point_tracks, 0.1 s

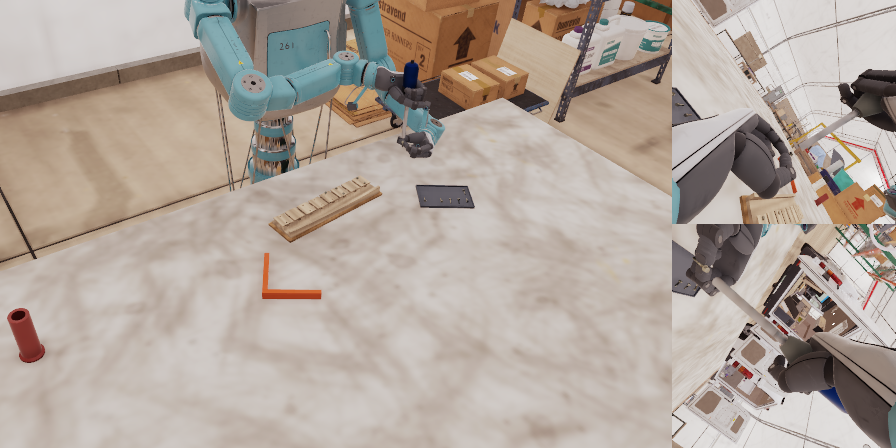R 213 -300 1590, 53 60 -60, 84 -29 45, 0, tips 37 63 103, 19 34 73, 5 33 72. L 173 -210 1728, -83 8 -55, -49 -56 66, 0, tips 17 -39 106, 19 -52 108, 7 -44 70. Base. Camera 1060, 6 -77 -64
0: (393.4, 78.1, 1.663)
1: (418.7, 101.5, 1.586)
2: (425.1, 99.9, 1.595)
3: (0.037, 0.063, 0.103)
4: (0.019, 0.034, 0.073)
5: (0.005, 0.033, 0.072)
10: (433.5, 143.8, 1.794)
11: (397.9, 142.5, 1.735)
12: (402.1, 146.1, 1.721)
13: (0.017, -0.039, 0.106)
14: (0.019, -0.052, 0.108)
15: (0.007, -0.044, 0.070)
base: (0.000, 0.000, 0.000)

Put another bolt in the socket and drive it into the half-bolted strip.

0: (393.4, 77.7, 1.662)
1: (418.6, 101.3, 1.585)
2: (425.0, 99.6, 1.594)
3: (0.035, 0.066, 0.102)
4: (0.022, 0.046, 0.055)
5: (0.005, 0.044, 0.057)
10: (433.7, 142.9, 1.791)
11: (398.0, 141.5, 1.731)
12: (402.2, 145.1, 1.718)
13: (0.018, -0.041, 0.105)
14: (0.019, -0.051, 0.107)
15: (0.007, -0.044, 0.069)
